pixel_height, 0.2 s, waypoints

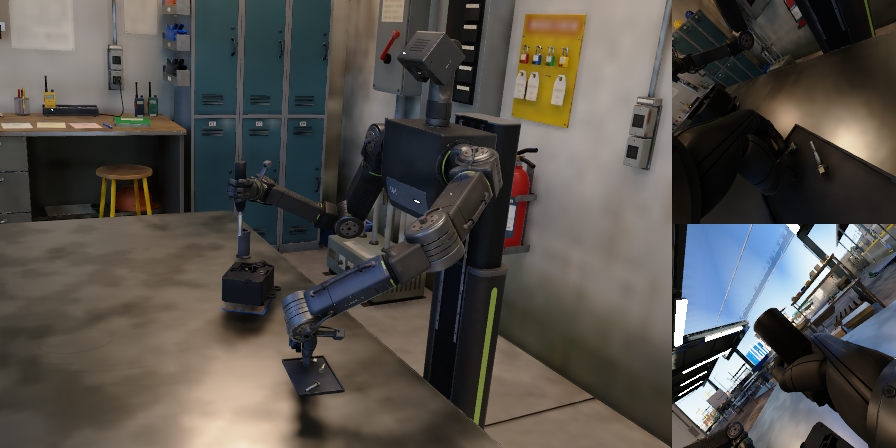R -217 416 1700, 37 -9 -93, -92 -15 -35, 0, tips 30 51 88, 16 29 62, 5 30 63, -7 24 59, -17 23 59. L -17 696 1287, 0 100 9, -5 9 -99, 1, tips 15 -29 90, 15 -49 92, 5 -37 62, -8 -34 55, -18 -33 50. Base. Camera 699, 2 28 96, 100 -6 0

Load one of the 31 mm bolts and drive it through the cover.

R244188284501500500500t498510494i501510481m500506478r499511482l498511479 L307362000500500500499t500500499i500500500m500500500r500500500l500500500 B500500500
